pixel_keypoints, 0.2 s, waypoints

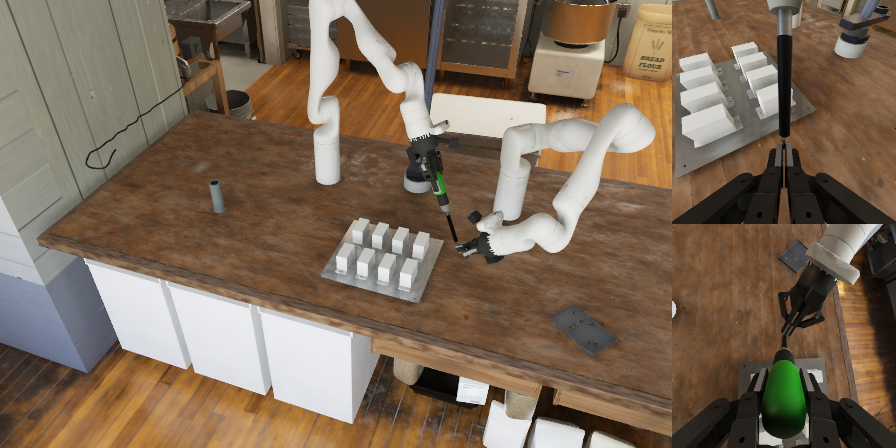R 288 -117 1596, 34 91 24, -42 38 -82, 34. L 370 69 1624, -45 16 88, 78 -41 47, 2. Camera 1190, -3 -78 -62

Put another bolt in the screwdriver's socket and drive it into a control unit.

R588380500602436498598443503 L655526500627533498624535501
